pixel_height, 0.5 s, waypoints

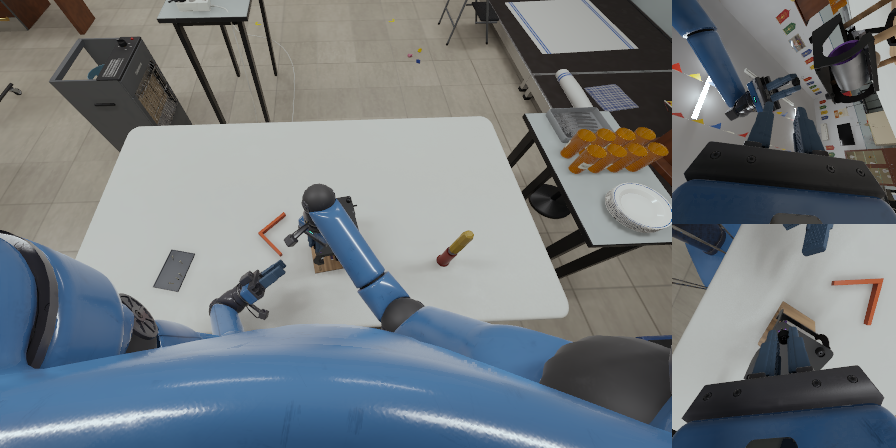R -58 752 324, -8 99 -7, -80 -3 60, 16. L -165 779 259, 81 -36 47, -11 69 72, 30. Base. Camera 977, 0 89 46, 100 0 0

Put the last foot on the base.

R318243220508498490485 L279267198 B500500500
